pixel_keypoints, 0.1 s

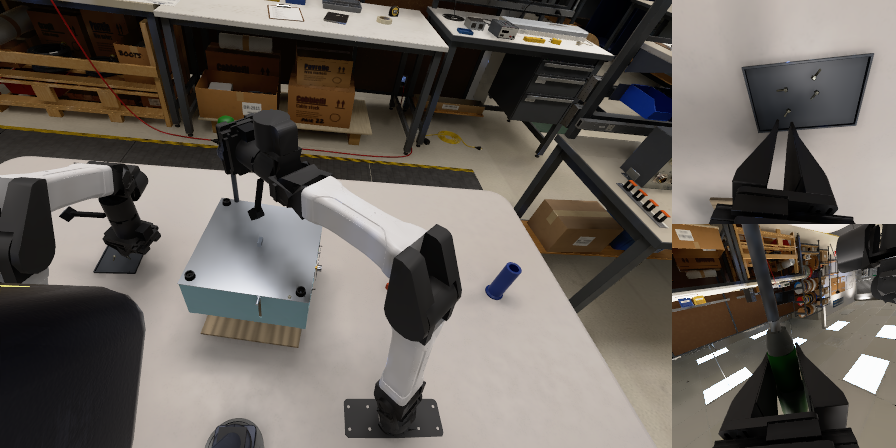R -226 -150 690, -70 -51 51, -71 45 -54, 29. L -527 67 831, -12 70 70, 23 -67 70, 14. Camera 1497, 12 -70 -71

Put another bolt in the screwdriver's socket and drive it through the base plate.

R424427497399385494382394502
